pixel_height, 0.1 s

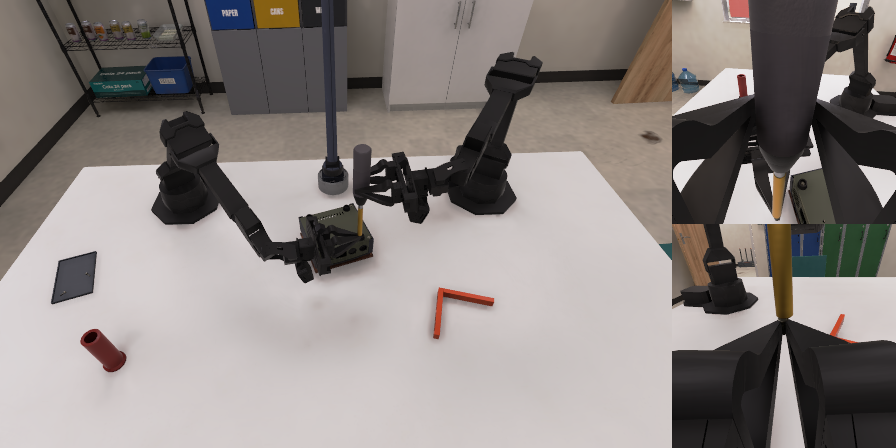R 31 649 588, 96 10 25, 25 -1 -97, 2. L 37 495 591, -99 11 -6, -6 1 100, 35. Camera 810, -2 71 70, 100 2 0

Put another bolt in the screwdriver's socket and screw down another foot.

R355238160500500500498 L359186314500500501490
